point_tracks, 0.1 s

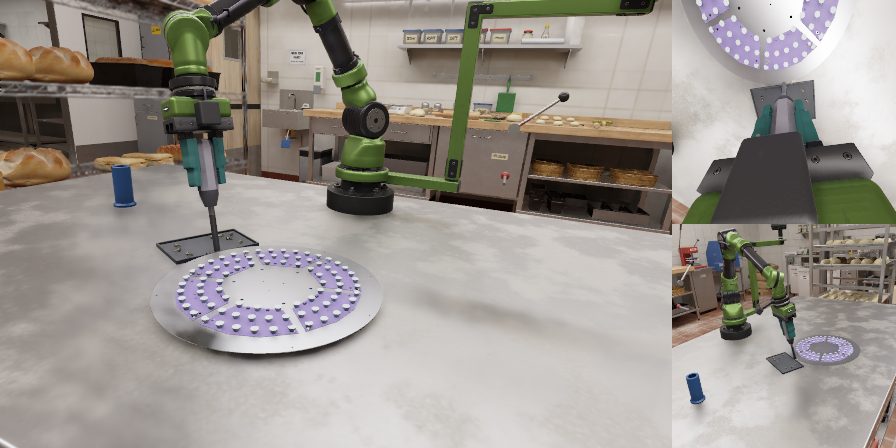R -209 -74 643, 10 98 16, -73 18 -66, 30. Camera 263, 5 -95 -30
0: (194.7, 100.5, 0.624)
1: (220.2, 175.5, 0.660)
2: (190.9, 178.6, 0.627)

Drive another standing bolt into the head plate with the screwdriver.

0: (195.2, 89.4, 0.619)
1: (211.8, 166.5, 0.644)
2: (199.9, 167.5, 0.631)
